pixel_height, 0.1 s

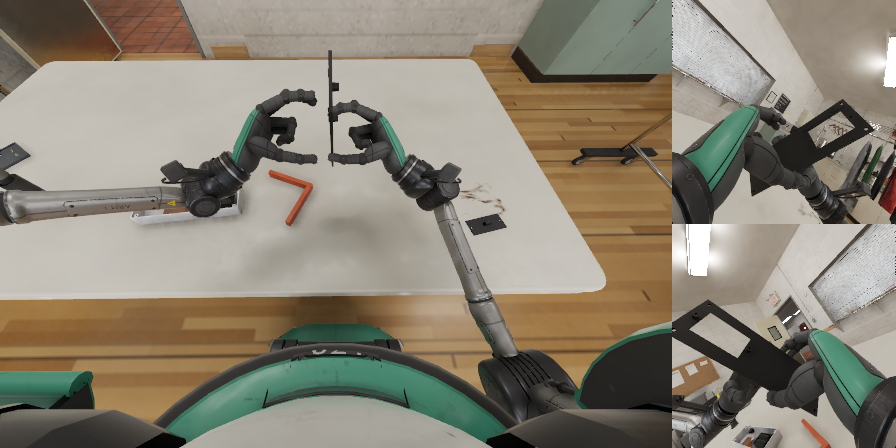R -1 279 343, -100 -1 0, 1 -50 86, 65, tips 15 7 124, 23 87 125, 6 87 125, -10 43 56, -22 42 51. L -46 251 324, 100 -1 3, 3 50 -87, 85, tips 15 4 124, 23 -97 125, 6 -96 126, -9 -40 66, -22 -39 60. Base. Head 0 52. Camera 494, 0 87 49, 100 0 0

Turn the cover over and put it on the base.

R334134215500500500485t501522498i499489500m500490499r500500500l500500500 L313127244500500501500t500500500i500500500m500500500r500500500l500500499 B500500500 E501500
